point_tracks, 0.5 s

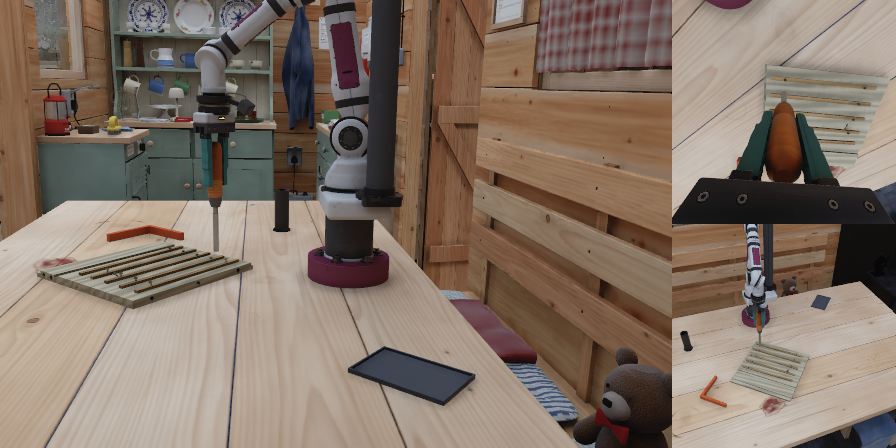R -249 -90 1268, -2 97 22, -56 17 -81, 30. Camera 1149, 2 -98 -22
0: (213.5, 120.5, 1.241)
1: (223.1, 178.0, 1.288)
2: (205.7, 180.7, 1.248)

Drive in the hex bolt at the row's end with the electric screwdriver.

0: (218.9, 119.9, 1.230)
1: (224.0, 178.7, 1.265)
2: (217.0, 179.8, 1.248)
